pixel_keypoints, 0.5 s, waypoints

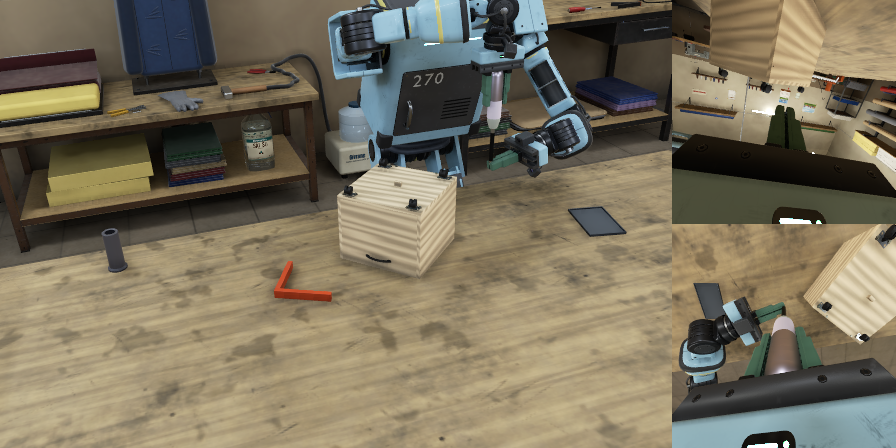R 370 -290 1552, 5 88 47, -95 18 -25, 32. L 386 -146 1633, -89 37 -25, 40 42 -81, 2. Base. Camera 1622, -5 -88 -47

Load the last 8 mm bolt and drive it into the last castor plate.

R660238501660314498652316503 L695384500657409501654407497 B500500500
